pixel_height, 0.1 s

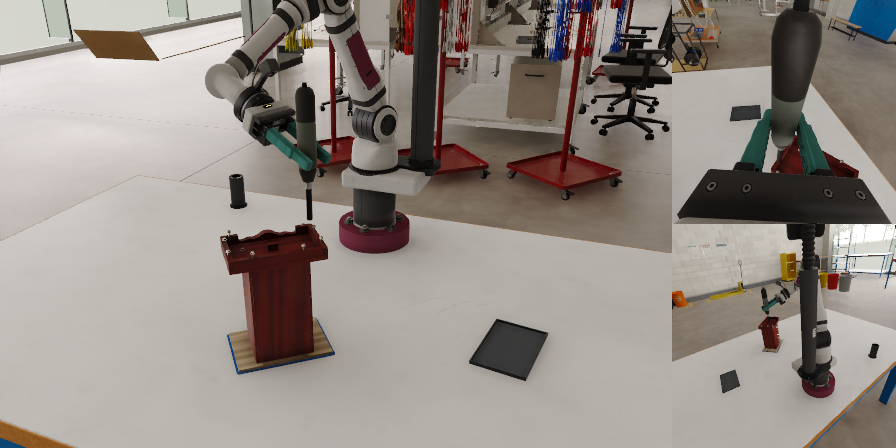R -41 315 957, 67 41 -62, -68 1 -73, 32. Camera 649, -1 41 91, 100 2 0

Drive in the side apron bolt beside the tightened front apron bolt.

R318160333500500500468
